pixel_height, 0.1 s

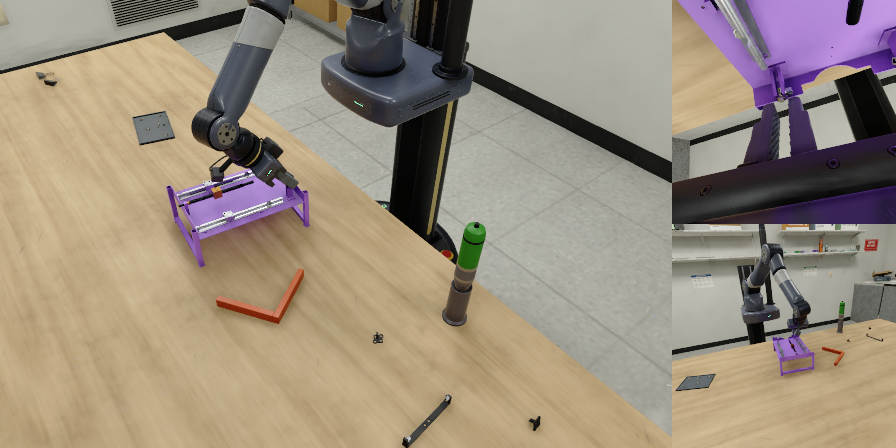R -93 719 933, 55 77 32, -50 0 86, 12. Base. Camera 842, 1 67 74, 100 -1 0

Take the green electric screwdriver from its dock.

R289179123500500500509 B500500500
